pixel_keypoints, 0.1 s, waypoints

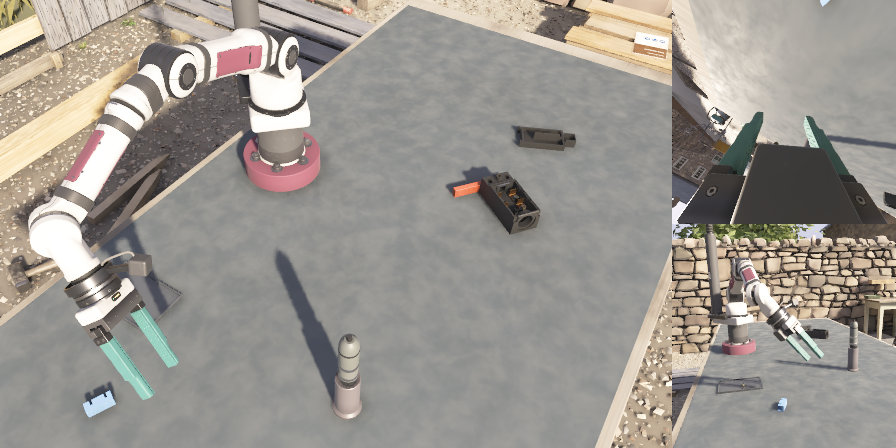R -254 213 829, 47 84 26, 23 -40 88, 60. Camera 880, 0 -68 -73

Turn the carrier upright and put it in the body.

R245621570265747561309697540
